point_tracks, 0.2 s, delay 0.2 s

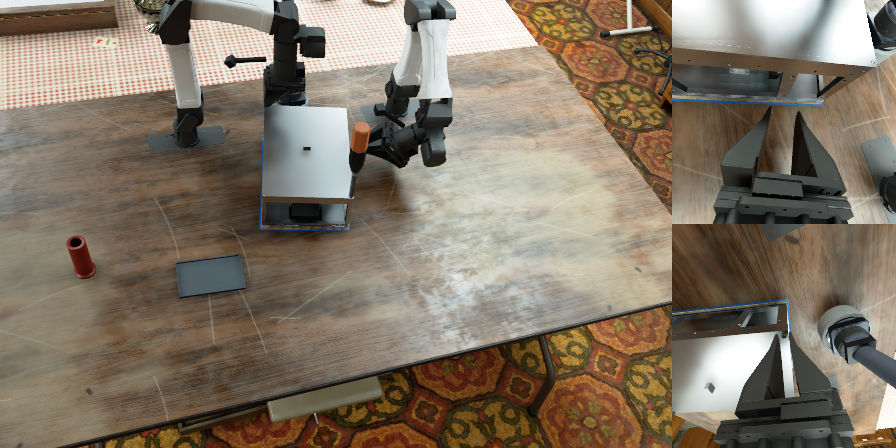R -177 -313 1739, -8 63 77, -14 -78 61, 14. L 69 -206 1767, -79 32 52, 10 -77 63, 32. Camera 2071, 9 -62 -78
0: (265.8, 62.3, 1.646)
1: (266.0, 104.8, 1.729)
2: (265.0, 96.0, 1.750)
10: (400.3, 124.9, 1.704)
11: (362.2, 136.4, 1.783)
12: (360.7, 150.5, 1.750)

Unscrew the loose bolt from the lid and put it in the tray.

0: (266.1, 62.7, 1.646)
1: (261.8, 104.1, 1.730)
2: (270.5, 97.5, 1.748)
10: (400.3, 124.9, 1.705)
11: (362.2, 136.4, 1.783)
12: (360.7, 150.5, 1.750)
